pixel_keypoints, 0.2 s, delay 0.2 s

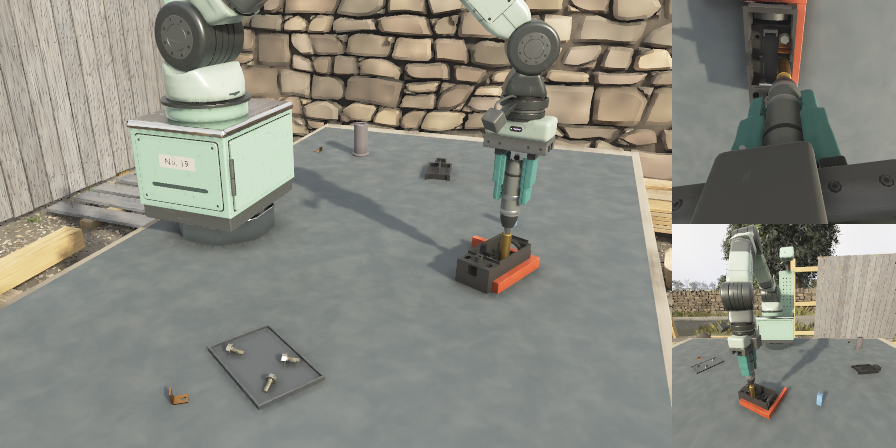R 279 -50 915, 0 92 40, 84 22 -49, 30. Camera 476, -1 -92 -40

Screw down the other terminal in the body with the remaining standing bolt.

R684341501662449497688456502
